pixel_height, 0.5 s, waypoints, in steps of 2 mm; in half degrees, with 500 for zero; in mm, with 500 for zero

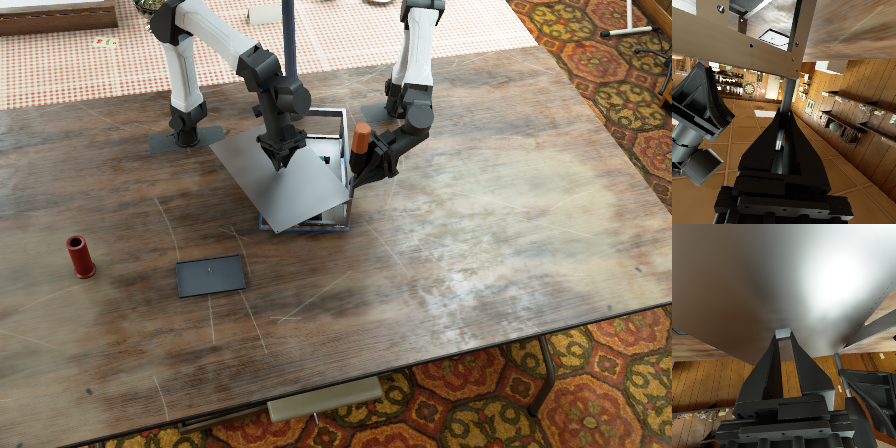R -25 1171 1110, 27 88 -40, 82 0 58, 17. L 148 1146 1044, -79 26 -55, 57 1 -82, 11. Camera 2071, 7 78 63, 100 -9 0

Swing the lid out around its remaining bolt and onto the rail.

R276169450500488500490 L354182463500500500499
